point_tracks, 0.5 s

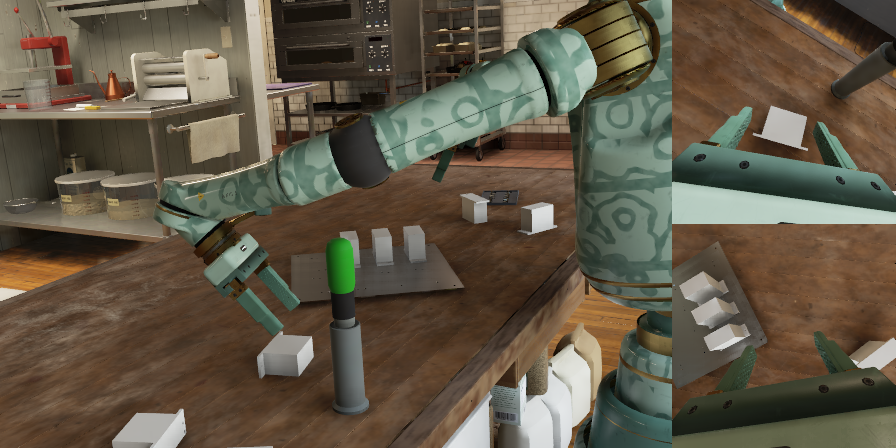R 226 -114 1672, -35 88 32, 20 -26 94, 81. L -79 129 1118, 67 74 6, -20 26 -95, 86. Base. Camera 476, -7 -97 -25
0: (461.5, 119.8, 1.634)
1: (437.2, 175.3, 1.624)
2: (440.7, 166.3, 1.719)
10: (224.7, 250.7, 1.110)
11: (270.7, 325.6, 1.067)
12: (290.0, 298.8, 1.168)
base: (0.000, 0.000, 0.000)

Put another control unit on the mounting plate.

0: (461.4, 119.6, 1.633)
1: (437.1, 175.2, 1.623)
2: (440.7, 166.1, 1.718)
10: (224.5, 251.1, 1.110)
11: (270.6, 326.0, 1.067)
12: (289.9, 299.1, 1.167)
base: (0.025, 0.148, -0.004)
